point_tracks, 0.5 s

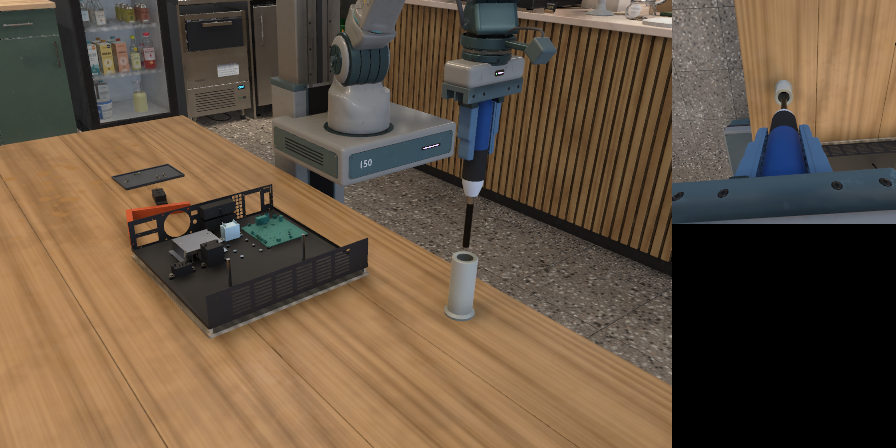R 196 -107 845, 0 90 43, -79 26 -56, 32. Base. Camera 1304, 0 -90 -43
0: (484.8, 58.5, 0.793)
1: (487.5, 142.8, 0.859)
2: (462.9, 150.0, 0.830)
base: (0.000, 0.000, 0.000)

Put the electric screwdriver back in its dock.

0: (483.2, 73.7, 0.803)
1: (483.4, 156.6, 0.866)
2: (463.6, 162.6, 0.842)
